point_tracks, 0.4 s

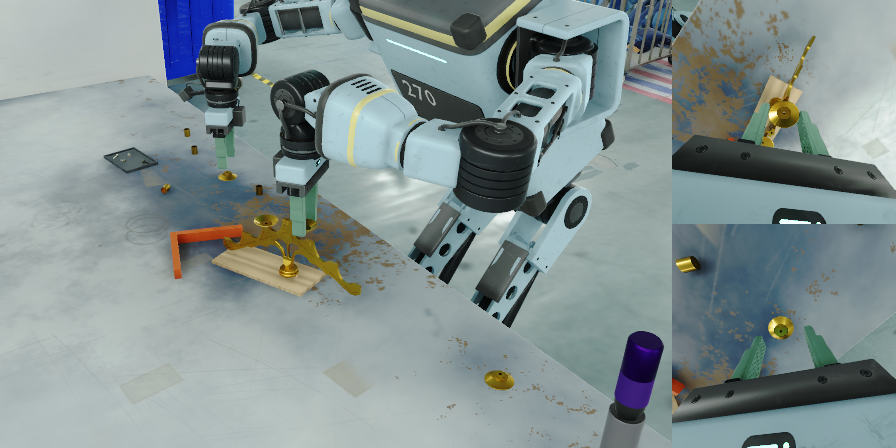R -238 -145 1584, 0 88 48, 12 -48 87, 55. L -50 -5 1174, 0 87 49, -32 47 -82, 40. Base. Camera 1442, 1 -88 -48
0: (221.5, 103.1, 1.526)
1: (221.0, 163.1, 1.551)
2: (229.6, 149.3, 1.617)
10: (302.1, 151.4, 1.115)
11: (296.9, 228.9, 1.149)
12: (310.3, 211.6, 1.199)
base: (0.000, 0.000, 0.000)

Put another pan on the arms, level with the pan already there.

0: (221.5, 103.1, 1.526)
1: (221.0, 163.1, 1.551)
2: (229.7, 149.3, 1.616)
10: (307.9, 161.6, 1.120)
11: (303.2, 237.6, 1.156)
12: (315.0, 221.7, 1.201)
